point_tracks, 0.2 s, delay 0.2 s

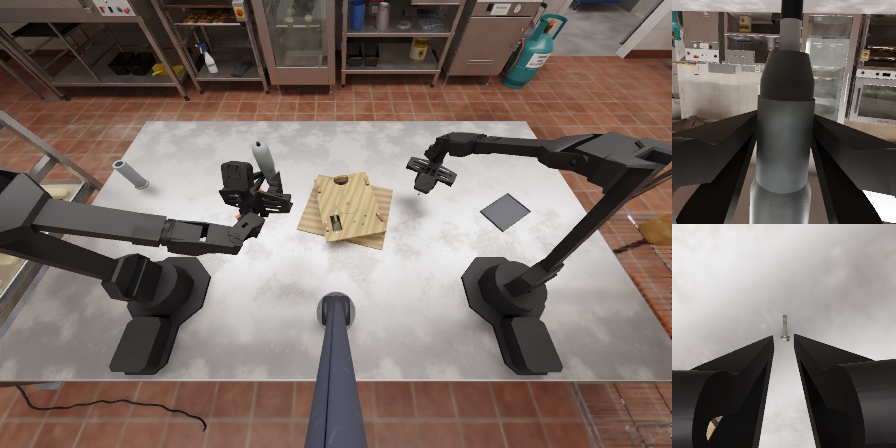R 300 -122 787, 0 50 87, 86 45 -25, 13. L -156 -122 543, 17 -76 62, -99 -14 9, 29. Head 0 60. Camera 1412, 0 -50 -87
0: (433.4, 163.3, 0.683)
1: (415.9, 186.3, 0.792)
2: (424.8, 190.1, 0.783)
10: (250.6, 208.4, 0.469)
11: (260.9, 171.3, 0.546)
12: (280.3, 173.8, 0.541)
head: (0.001, 1.046)

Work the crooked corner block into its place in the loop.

0: (434.6, 160.8, 0.674)
1: (416.8, 184.4, 0.782)
2: (425.9, 188.3, 0.774)
10: (250.7, 208.4, 0.469)
11: (262.9, 171.6, 0.545)
12: (278.4, 173.6, 0.542)
